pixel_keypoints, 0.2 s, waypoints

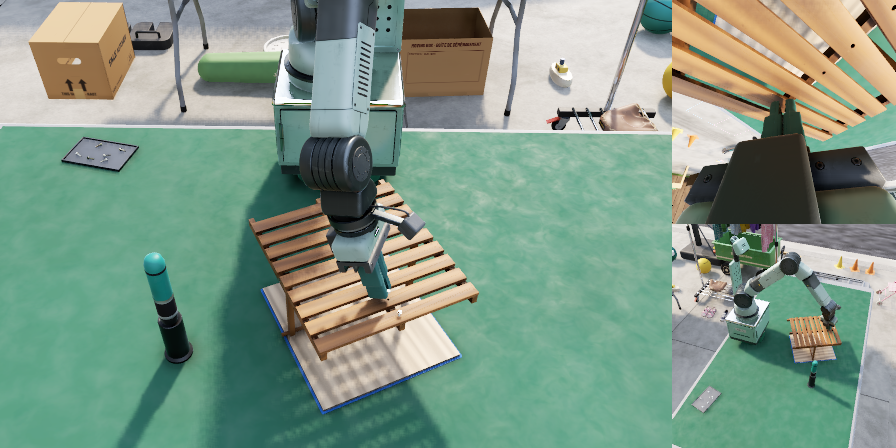R 63 93 952, 28 77 58, 33 -64 69, 6. Camera 910, 0 -73 -68

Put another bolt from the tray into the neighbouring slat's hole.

R522502501542601503546587499
